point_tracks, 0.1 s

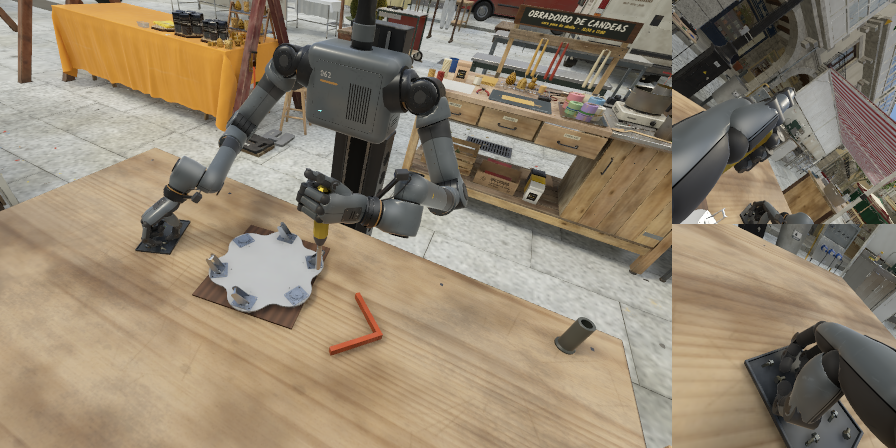R -498 54 939, -4 86 51, -84 25 -49, 2, tips 17 33 108, 25 60 109, 6 44 75, -13 40 67. L -66 -88 646, -78 -54 31, 56 -38 74, 0, tips 69 -94 79, 25 -48 80, 6 -44 76, -13 -41 73. Camera 690, 11 -77 -63
0: (153.1, 204.9, 0.878)
1: (167.4, 240.6, 0.945)
2: (159.0, 242.7, 0.934)
3: (0.017, 0.033, 0.108)
4: (0.025, 0.060, 0.109)
5: (0.006, 0.044, 0.075)
6: (-0.013, 0.040, 0.067)
10: (349.8, 210.9, 0.609)
11: (305.0, 177.8, 0.654)
12: (298.7, 180.6, 0.639)
13: (0.069, -0.094, 0.079)
14: (0.025, -0.048, 0.080)
15: (0.006, -0.044, 0.076)
16: (-0.013, -0.041, 0.073)

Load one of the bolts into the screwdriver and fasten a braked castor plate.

0: (153.5, 205.6, 0.880)
1: (167.8, 241.2, 0.946)
2: (159.4, 243.3, 0.935)
3: (0.017, 0.033, 0.107)
4: (0.025, 0.059, 0.109)
10: (349.9, 210.3, 0.608)
11: (305.1, 177.4, 0.653)
12: (298.7, 180.2, 0.639)
13: (0.067, -0.095, 0.079)
14: (0.025, -0.047, 0.075)
15: (0.006, -0.044, 0.071)
16: (-0.013, -0.042, 0.069)
